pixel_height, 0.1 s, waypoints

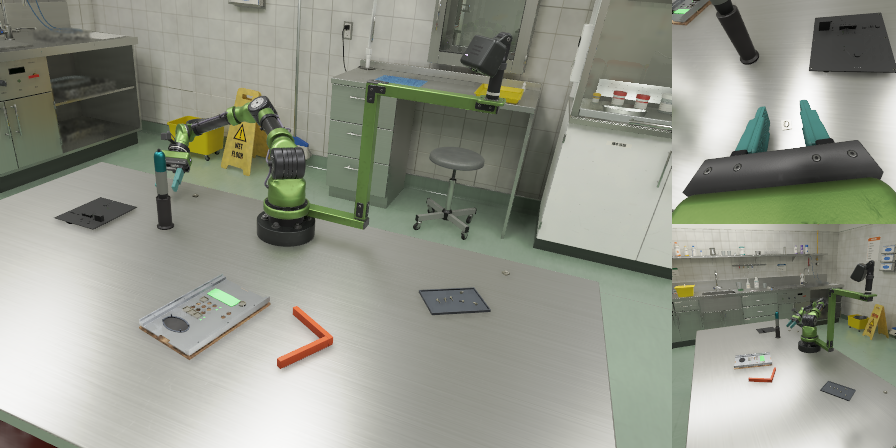R -499 657 1530, -9 56 -82, -99 0 11, 44. Camera 703, 3 44 90, 100 -7 0

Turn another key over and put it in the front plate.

R166185043501499500496
